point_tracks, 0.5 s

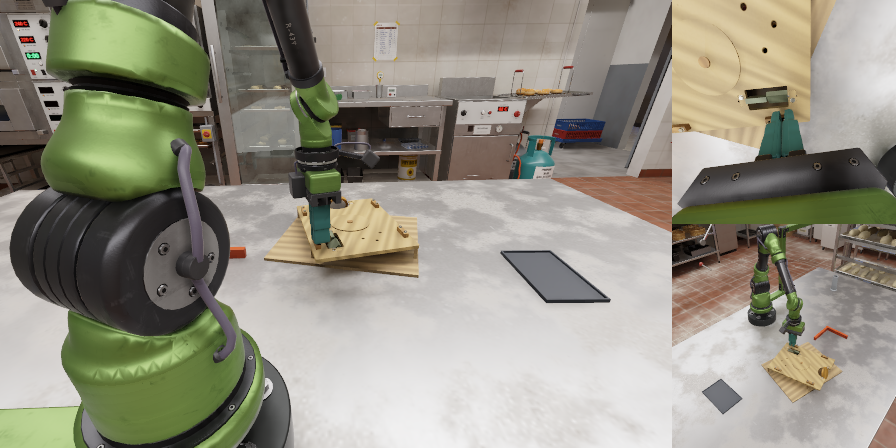R -28 18 553, 2 90 43, 32 40 -86, 5. Camera 314, -1 -90 -43
0: (316.5, 167.1, 0.502)
1: (317.5, 230.4, 0.563)
2: (321.4, 236.4, 0.542)

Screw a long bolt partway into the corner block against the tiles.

0: (316.5, 167.2, 0.501)
1: (317.5, 230.4, 0.564)
2: (321.5, 236.6, 0.541)
